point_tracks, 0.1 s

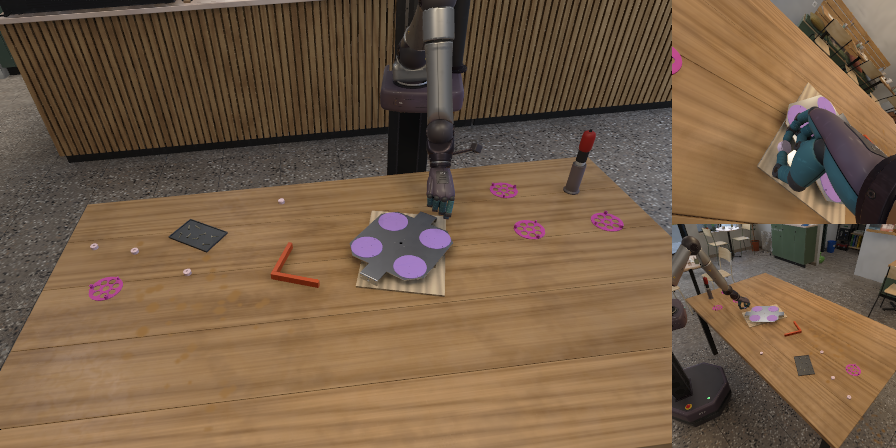R 313 -28 1355, 4 78 63, -4 63 -78, 7, tips 17 31 106, 18 62 108, 6 44 66, -10 42 59, -22 41 53. Base. Camera 877, -4 -78 -62
0: (447.1, 178.7, 1.279)
1: (441.8, 210.4, 1.365)
2: (443.1, 216.1, 1.344)
3: (0.017, 0.031, 0.106)
4: (0.018, 0.062, 0.108)
5: (0.006, 0.044, 0.066)
6: (-0.010, 0.042, 0.059)
7: (-0.022, 0.041, 0.053)
base: (0.000, 0.000, 0.000)

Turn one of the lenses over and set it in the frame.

0: (444.3, 187.6, 1.236)
1: (439.3, 220.2, 1.320)
2: (440.6, 225.5, 1.302)
3: (0.017, 0.032, 0.105)
4: (0.019, 0.058, 0.106)
7: (-0.021, 0.041, 0.054)
